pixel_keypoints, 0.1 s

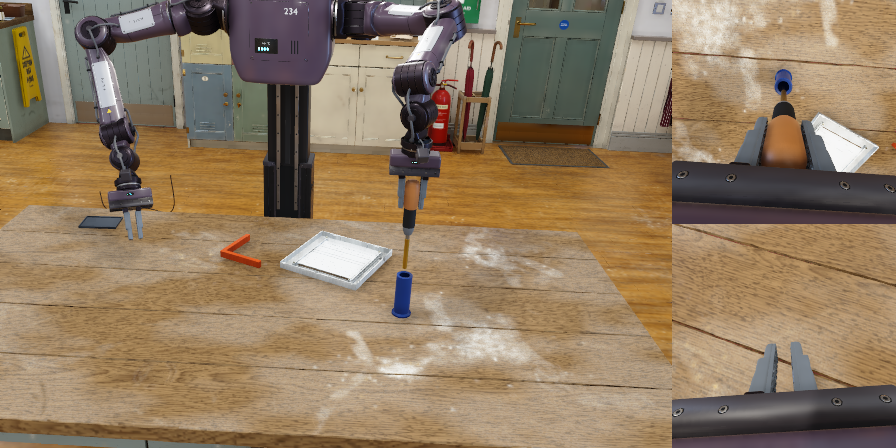R -533 29 1686, 18 97 -13, -93 12 -36, 14. L 172 -49 1457, -4 90 43, -100 -6 4, 35. Base. Camera 862, 4 -91 -42

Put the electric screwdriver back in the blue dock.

R294450500 L577411505562483505582485505 B500500500
